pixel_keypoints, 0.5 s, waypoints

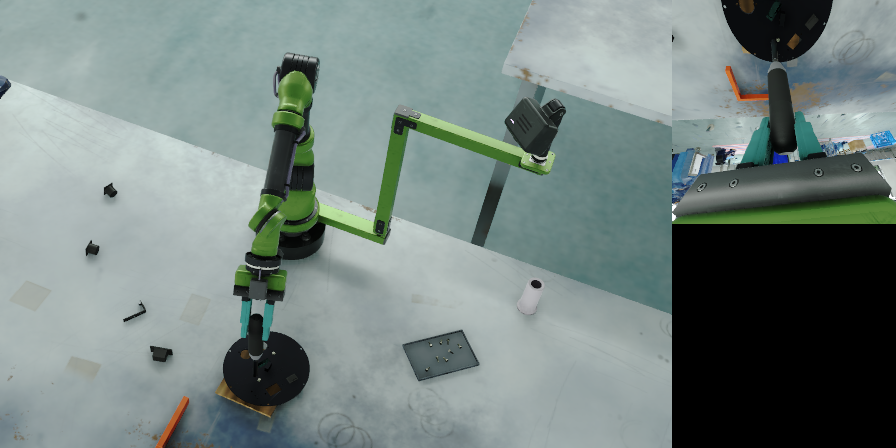R -155 206 1674, -12 97 22, 99 13 -1, 31. Camera 2383, 9 -66 -75

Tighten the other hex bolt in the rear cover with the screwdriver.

R431575500419662500429664500
